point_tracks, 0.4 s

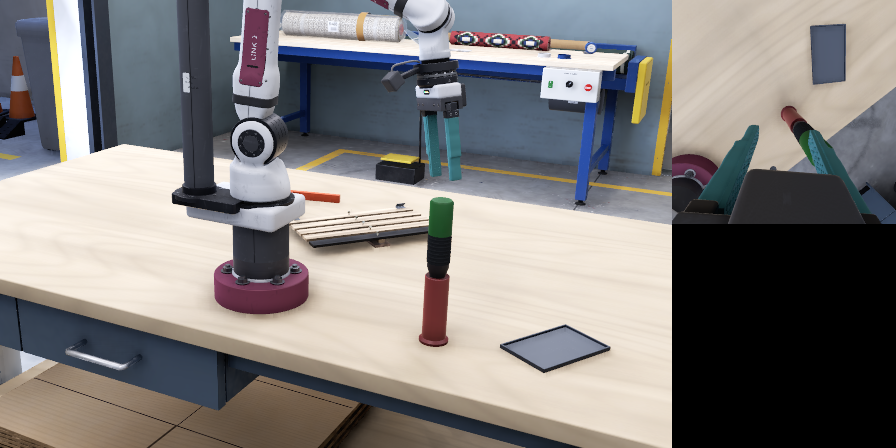R 174 -85 1310, 11 97 21, 36 15 -92, 54. Camera 600, 2 -95 -32
0: (437.5, 94.4, 1.285)
1: (433.0, 167.6, 1.344)
2: (455.5, 172.0, 1.275)

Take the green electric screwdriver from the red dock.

0: (422.5, 100.7, 1.228)
1: (429.6, 172.4, 1.297)
2: (440.5, 182.5, 1.226)
